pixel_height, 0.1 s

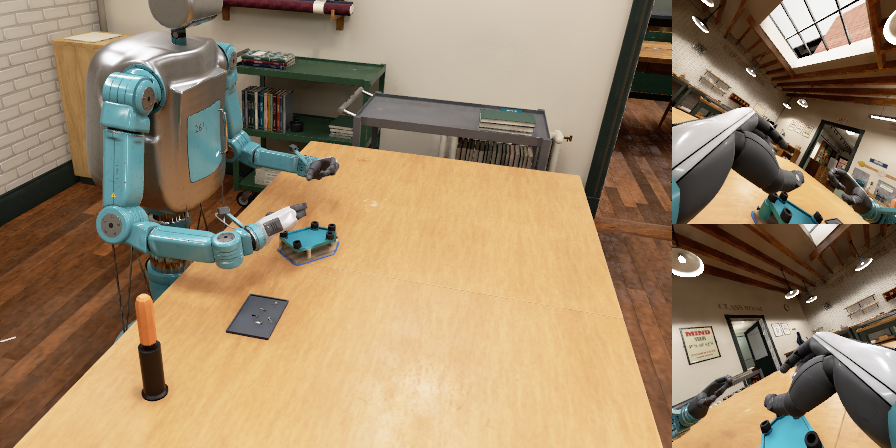R -80 634 1323, 26 19 95, 88 -45 -15, 24, tips 15 20 124, 15 74 125, 6 44 74. L -23 628 1548, -25 0 -97, -88 42 23, 25, tips 15 -19 124, 15 -74 125, 6 -43 74. Base. Camera 783, 2 45 89, 100 -4 0

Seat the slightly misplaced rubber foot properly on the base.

R292211143482500500501t500500500i500500500m500500500 L317174155500500500499t500501500i500500500m500500500
